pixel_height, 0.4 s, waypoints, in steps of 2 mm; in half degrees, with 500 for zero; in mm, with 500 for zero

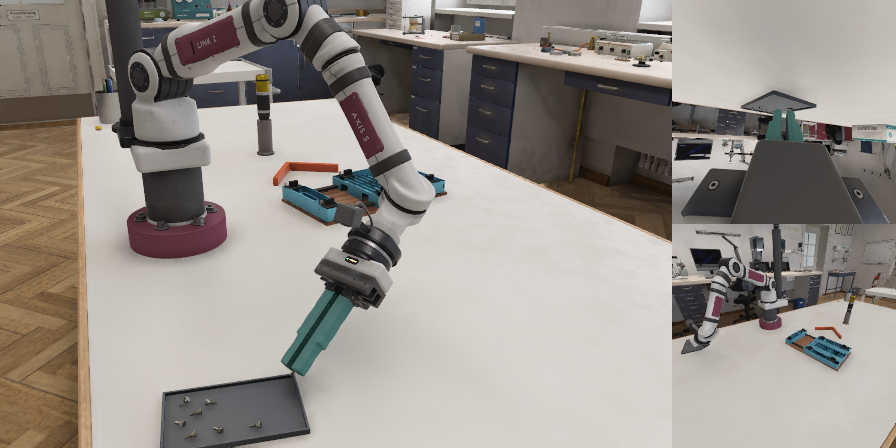R -43 388 550, -54 57 -62, 75 -1 -66, 6. Camera 1186, 0 38 93, 100 0 0

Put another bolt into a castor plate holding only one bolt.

R319282407526467485497
